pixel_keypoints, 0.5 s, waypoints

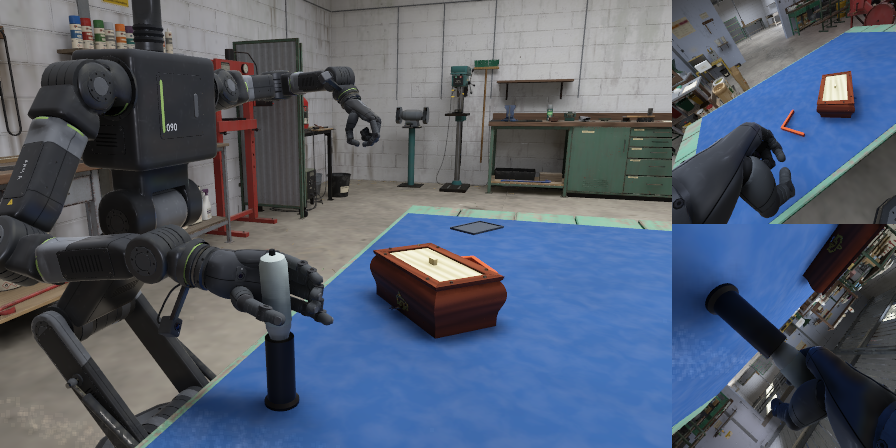R -55 112 611, 55 27 -79, 81 5 58, 41, tips 16 29 123, 21 98 125, 3 72 124, -13 75 121, -28 82 110. L 67 -203 1351, -12 99 1, -86 -11 50, 2, tips 17 -35 106, 18 -59 108, 7 -44 74, -10 -41 66, -21 -39 60. Base. Camera 401, -1 -97 -24

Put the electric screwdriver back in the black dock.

R413584500411641473493633526t499460500i500509499m501534501r500532500l500523492 L529320500521386498526386501t500500500i500500500m500500499r500500499l499499499 B500500500
